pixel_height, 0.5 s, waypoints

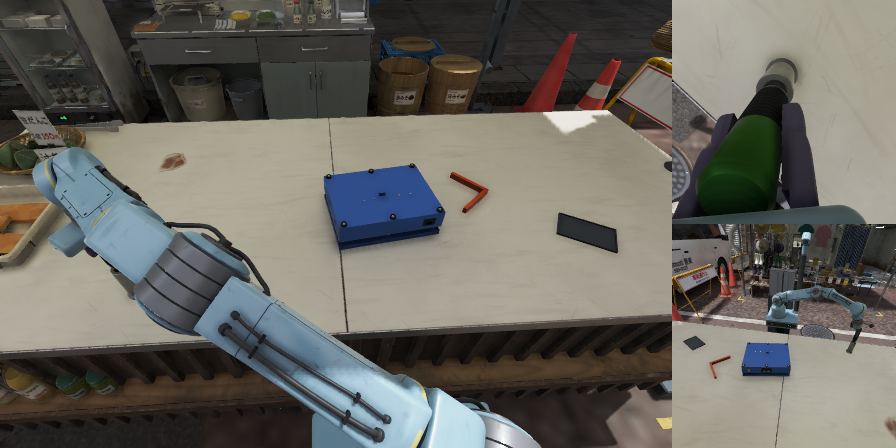R -476 504 443, -30 94 16, 45 -1 90, 30. Base. Camera 682, 0 72 70, 100 0 0

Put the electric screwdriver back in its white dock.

R108241170500500500470 B500500500
